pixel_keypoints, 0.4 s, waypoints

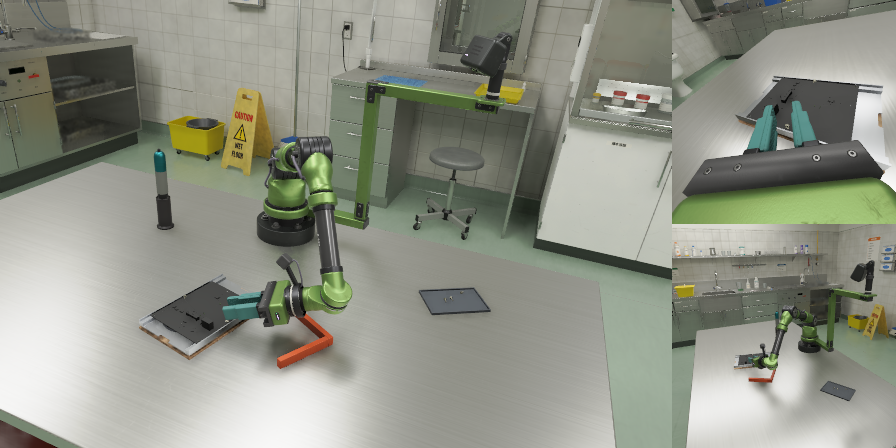R -216 174 1066, -98 13 15, 8 -44 89, 24. Camera 703, 7 -89 -44

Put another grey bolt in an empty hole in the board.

R478549528427553567438541561
